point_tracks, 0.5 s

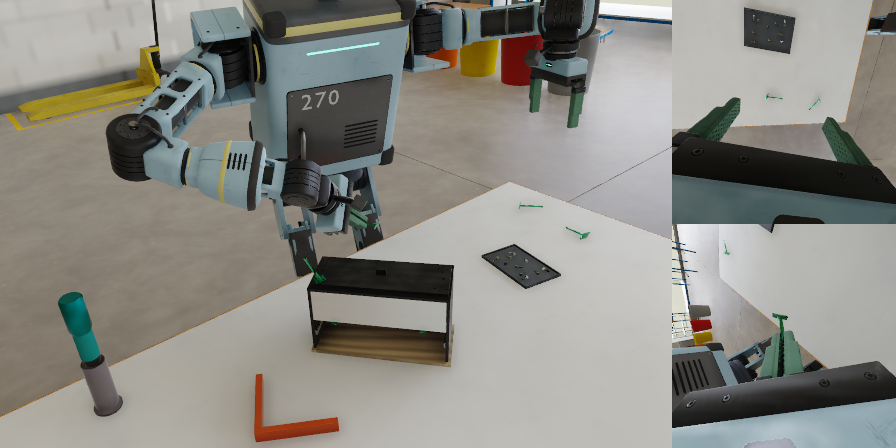R 52 -5 1205, 56 33 76, -13 94 -32, 4. L 461 -234 1206, 7 88 48, -35 -43 83, 110. Base. Camera 716, -7 -88 -48
0: (327.2, 199.8, 1.114)
1: (360.0, 215.2, 1.209)
2: (358.7, 225.8, 1.201)
10: (558.6, 55.4, 1.149)
11: (532.3, 105.1, 1.260)
12: (573.5, 121.4, 1.152)
base: (0.000, 0.000, 0.000)

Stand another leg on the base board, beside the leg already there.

0: (290.6, 202.3, 1.063)
1: (337.9, 217.6, 1.140)
2: (332.3, 225.6, 1.144)
10: (558.6, 55.4, 1.149)
11: (532.3, 105.1, 1.260)
12: (573.6, 121.3, 1.152)
